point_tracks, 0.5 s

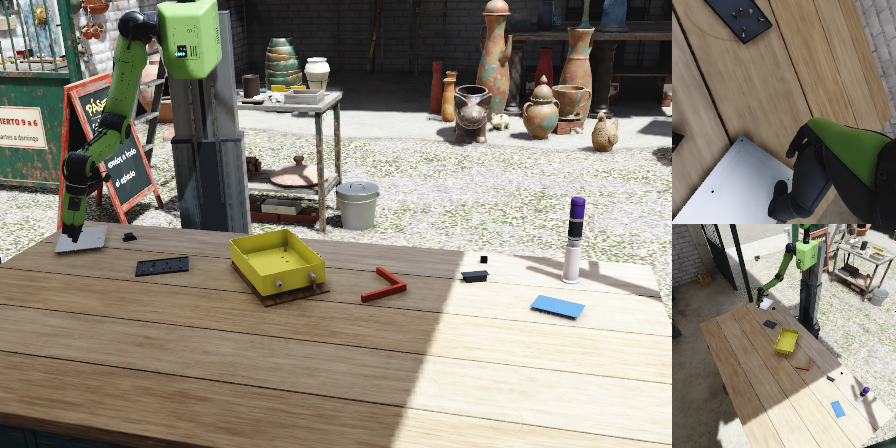R -793 29 2105, -32 63 70, 9 76 -64, 21, tips 17 21 106, 17 72 107, 6 43 74, -10 40 66. Base. Camera 1590, -3 -93 -37
0: (77.6, 207.0, 2.020)
1: (76.2, 227.4, 2.118)
2: (74.2, 237.8, 2.092)
3: (0.017, 0.021, 0.106)
4: (0.017, 0.072, 0.107)
5: (0.006, 0.043, 0.074)
6: (-0.010, 0.040, 0.066)
base: (0.000, 0.000, 0.000)

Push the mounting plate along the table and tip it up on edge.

0: (78.3, 211.4, 2.025)
1: (76.8, 231.5, 2.123)
2: (74.8, 241.8, 2.097)
3: (0.016, 0.022, 0.107)
